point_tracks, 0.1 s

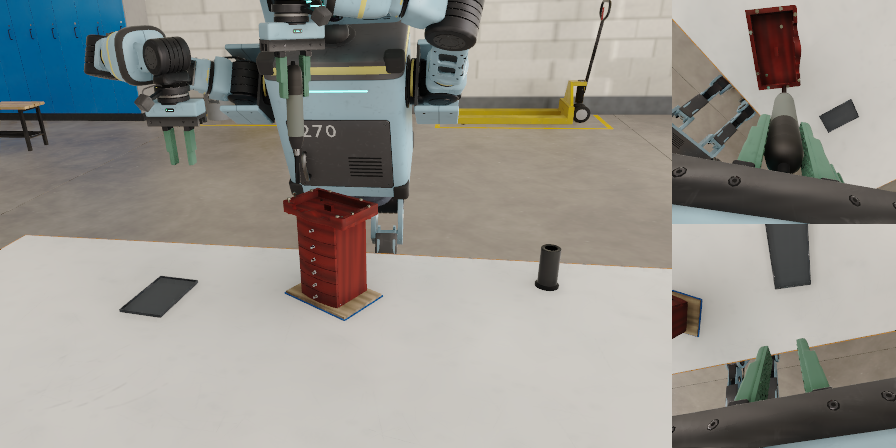R -322 -138 1153, 5 92 39, -98 -3 19, 29. L -79 -250 1028, 1 93 37, -88 18 -44, 32. Base. Camera 575, -4 -92 -38
0: (173.1, 100.2, 1.107)
1: (193.1, 157.7, 1.148)
2: (171.4, 157.5, 1.158)
10: (290.6, 21.8, 0.984)
11: (280.5, 90.8, 1.017)
12: (305.5, 88.8, 1.040)
base: (0.000, 0.000, 0.000)

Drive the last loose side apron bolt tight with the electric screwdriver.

0: (173.4, 100.3, 1.107)
1: (193.4, 157.8, 1.148)
2: (171.7, 157.6, 1.158)
10: (287.6, 26.1, 0.986)
11: (279.7, 94.7, 1.020)
12: (300.0, 93.0, 1.039)
